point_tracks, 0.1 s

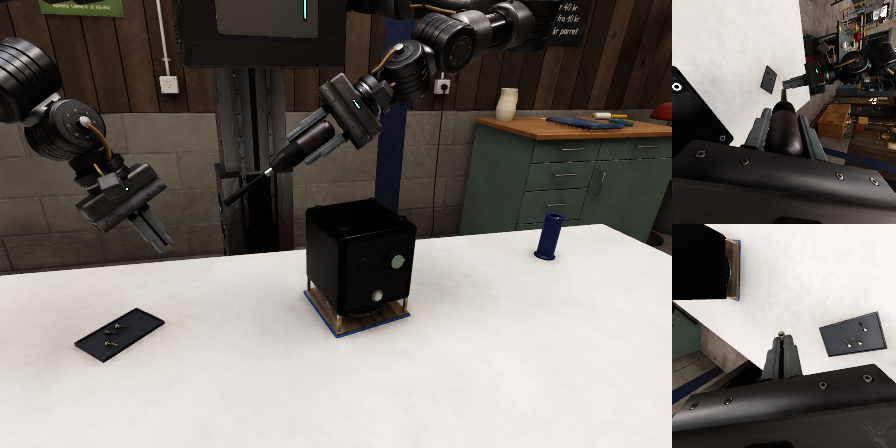R -283 31 631, 40 76 51, -57 64 -51, 3. L -54 -124 625, -80 60 -2, -60 -80 -4, 35. Base. Camera 447, 2 -92 -40
0: (110.7, 182.6, 0.569)
1: (167.5, 237.5, 0.637)
2: (156.4, 246.8, 0.625)
10: (360.9, 102.8, 0.626)
11: (291.3, 132.6, 0.623)
12: (311.8, 160.3, 0.626)
base: (0.000, 0.000, 0.000)

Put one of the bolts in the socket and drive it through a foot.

0: (113.1, 173.4, 0.560)
1: (176.1, 225.0, 0.630)
2: (169.8, 233.7, 0.616)
10: (361.2, 102.4, 0.627)
11: (298.1, 140.9, 0.624)
12: (305.5, 151.0, 0.625)
